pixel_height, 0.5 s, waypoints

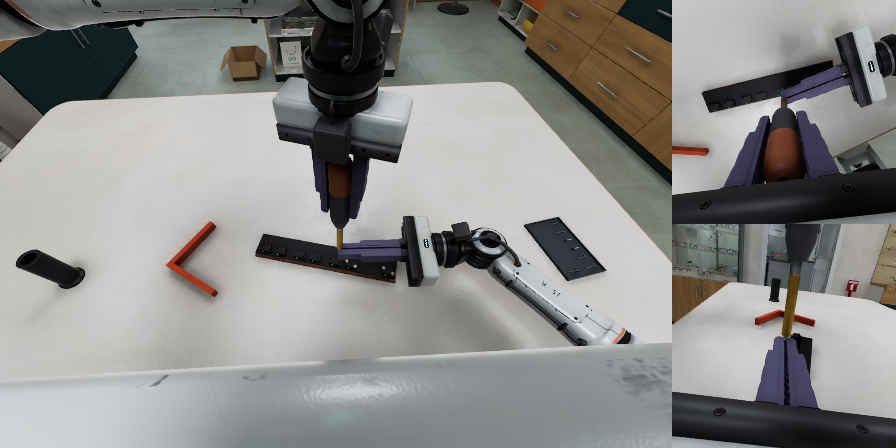R 16 444 233, -99 11 3, 3 0 100, 2. L 7 297 234, 0 100 0, 96 0 -29, 32. Base. Camera 522, 0 83 56, 100 0 0

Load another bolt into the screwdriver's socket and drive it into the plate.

R343250079500500500498 L340204226499612500490 B500500500
